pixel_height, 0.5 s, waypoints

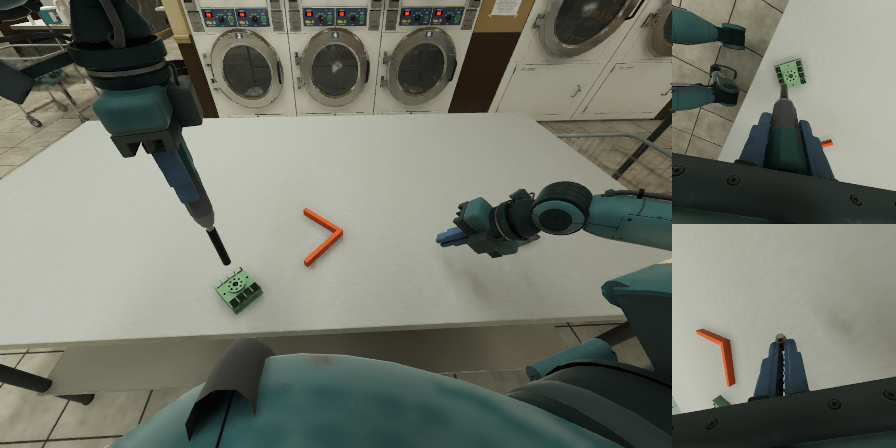R 232 414 354, -43 81 40, 76 56 -31, 4. L -189 198 263, -1 100 0, -31 0 95, 28. Base. Head -17 46. Camera 494, 0 72 70, 100 0 0

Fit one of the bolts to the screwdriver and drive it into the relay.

R418246080550459495500 L187183297500500500472 B500500500
